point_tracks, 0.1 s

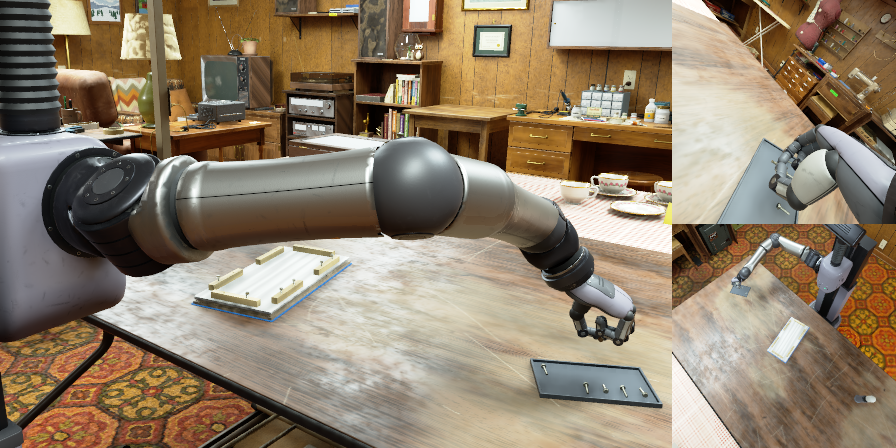R 354 157 861, 6 87 49, 95 10 -30, 0, tips 14 33 90, 16 45 91, 6 37 59, -8 34 52. Base. Camera 438, 1 -96 -27
0: (612.3, 265.2, 0.803)
1: (590.9, 339.0, 0.864)
2: (606.9, 341.3, 0.858)
3: (0.014, 0.033, 0.090)
4: (0.016, 0.045, 0.091)
5: (0.006, 0.037, 0.059)
6: (-0.008, 0.034, 0.052)
base: (0.000, 0.000, 0.000)

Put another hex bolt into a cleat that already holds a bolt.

0: (613.8, 260.0, 0.800)
1: (592.4, 334.3, 0.862)
2: (608.4, 336.6, 0.856)
3: (0.014, 0.034, 0.089)
4: (0.015, 0.044, 0.092)
5: (0.005, 0.037, 0.060)
6: (-0.008, 0.034, 0.053)
